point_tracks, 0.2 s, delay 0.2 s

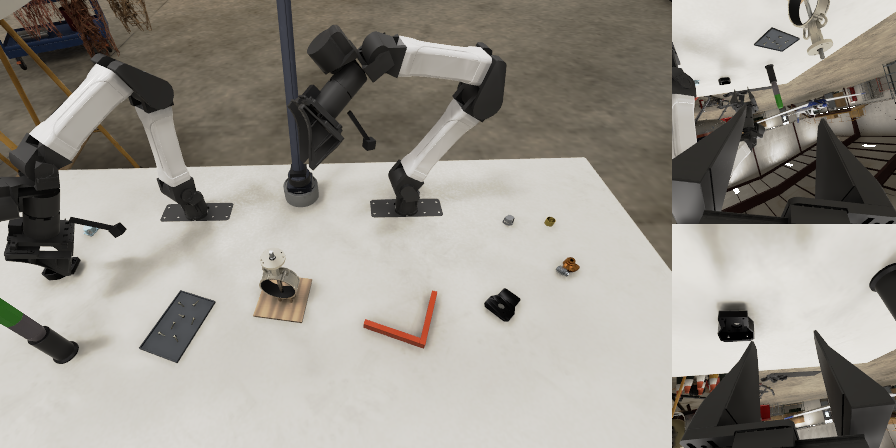R -600 85 780, -40 77 50, 41 64 -65, 59. L -54 -130 714, -64 76 6, 32 34 -89, 74. Camera 717, -3 -66 -75
0: (68.6, 219.4, 0.720)
1: (69.1, 248.6, 0.806)
2: (65.9, 273.7, 0.754)
10: (346.5, 113.9, 0.707)
11: (314.9, 163.9, 0.673)
12: (303.3, 155.7, 0.756)

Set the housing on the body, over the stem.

0: (68.4, 218.9, 0.748)
1: (74.5, 240.6, 0.846)
2: (63.3, 266.8, 0.793)
10: (346.3, 113.9, 0.707)
11: (314.8, 164.0, 0.673)
12: (303.2, 155.8, 0.756)
